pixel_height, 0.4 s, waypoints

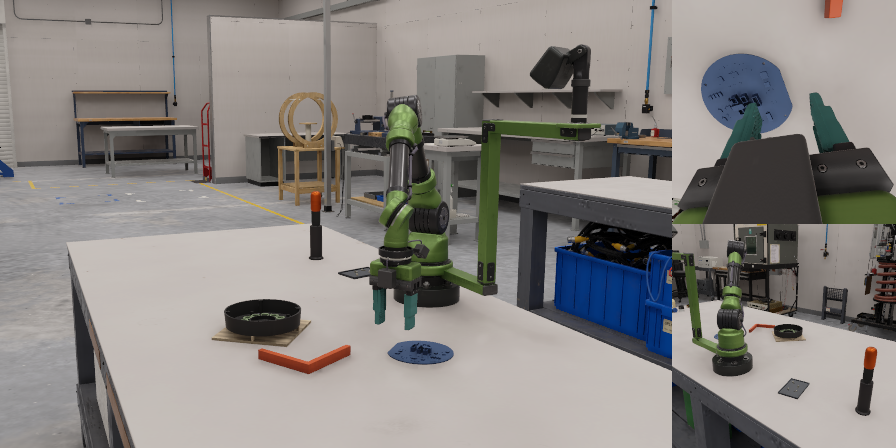R 119 449 1414, 0 100 1, -84 -1 54, 58. Camera 513, 0 17 98, 100 0 0

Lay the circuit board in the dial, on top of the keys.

R418330047500486500500
